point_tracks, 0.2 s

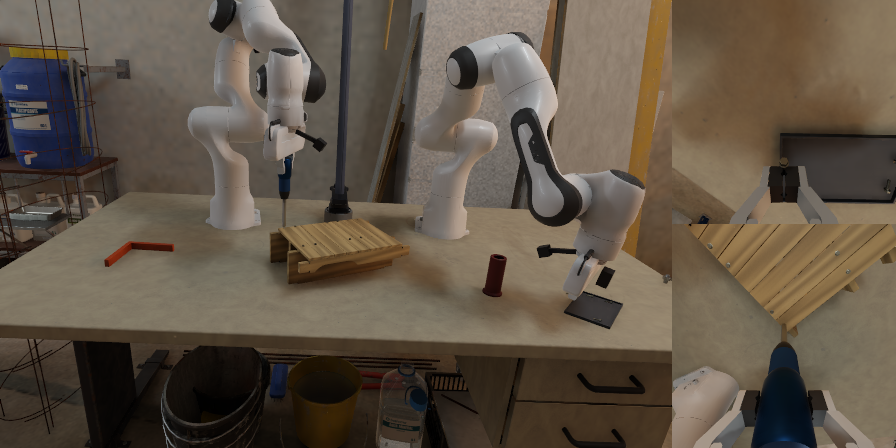R -132 -148 1135, -4 94 33, -25 31 -92, 36. L 550 158 1004, -16 90 41, 65 -22 73, 2. Camera 515, 5 -94 -33
0: (284.3, 119.0, 1.095)
1: (288.0, 164.0, 1.161)
2: (280.2, 168.3, 1.109)
10: (594.8, 245.9, 0.954)
11: (575.1, 290.1, 1.012)
12: (572.7, 293.2, 0.996)

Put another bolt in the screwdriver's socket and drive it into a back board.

0: (284.2, 120.7, 1.097)
1: (287.2, 166.0, 1.158)
2: (280.8, 169.4, 1.115)
10: (586.5, 239.8, 0.948)
11: (558.5, 280.7, 1.013)
12: (556.7, 283.7, 0.997)
